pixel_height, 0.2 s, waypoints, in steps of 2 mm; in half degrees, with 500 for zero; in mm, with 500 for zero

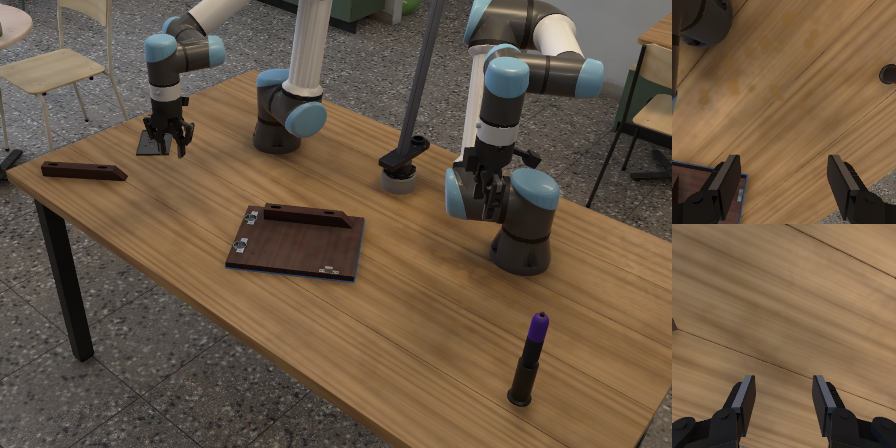R -394 957 1640, 0 100 0, 95 0 -30, 47. L 331 806 1208, 0 100 0, 9 0 -100, 68. Camera 1866, 2 59 81, 100 -4 0

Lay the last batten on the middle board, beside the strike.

R153142457501529500505 L483201530500500500500
